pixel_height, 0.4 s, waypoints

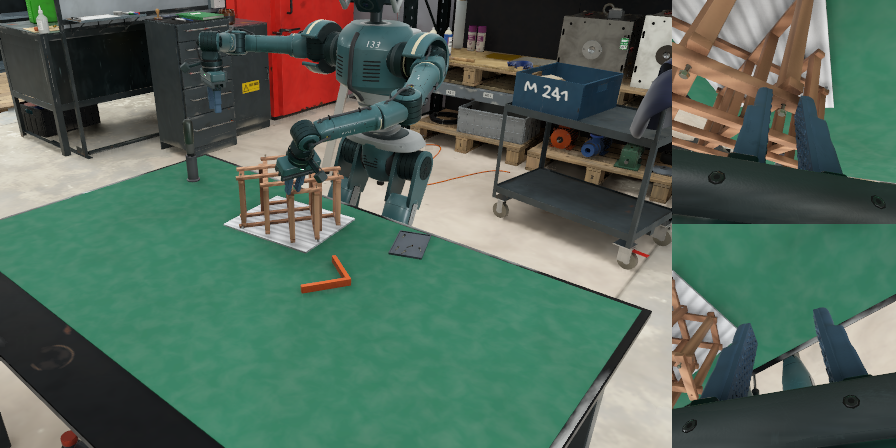R -394 520 1908, -1 100 0, -49 0 87, 46. L -115 637 1505, -20 87 44, -86 6 -51, 20. Base. Camera 821, 0 44 90, 100 -1 0

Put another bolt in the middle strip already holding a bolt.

R214106301 L292185190500500500501 B500500500
